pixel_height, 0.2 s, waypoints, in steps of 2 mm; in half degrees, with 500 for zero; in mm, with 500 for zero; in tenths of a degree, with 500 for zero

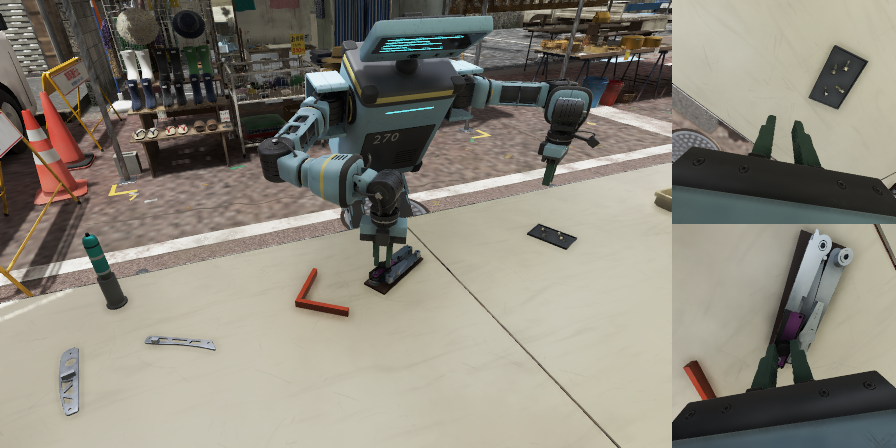R 102 597 783, 0 100 0, 98 0 -20, 18. L 641 521 1078, 0 100 0, -63 0 -77, 24. Base. Camera 1413, -2 52 85, 100 3 0

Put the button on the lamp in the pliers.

R381263404500500500496 L547179447500500500501 B500500500
